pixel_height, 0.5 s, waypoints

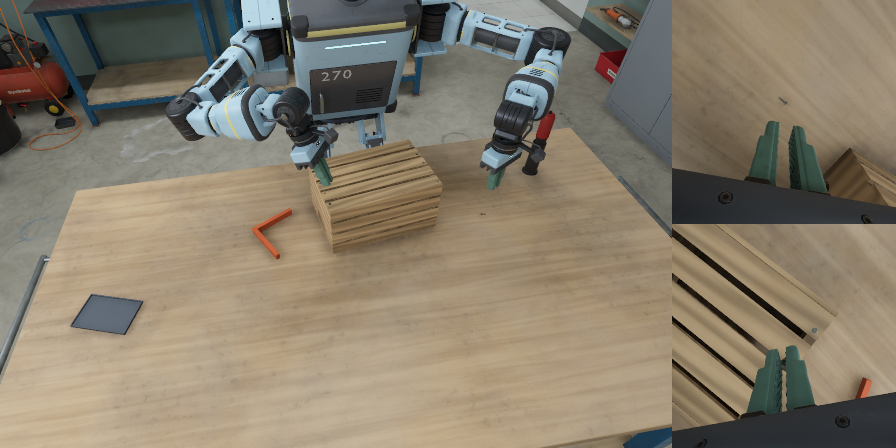R -56 724 839, 33 94 -13, -37 0 -93, 6. L 395 804 893, 0 100 0, -78 0 -62, 12. Base. Camera 931, -3 73 69, 100 4 0

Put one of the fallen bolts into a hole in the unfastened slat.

R324184189500500500494 L493183125 B500500500
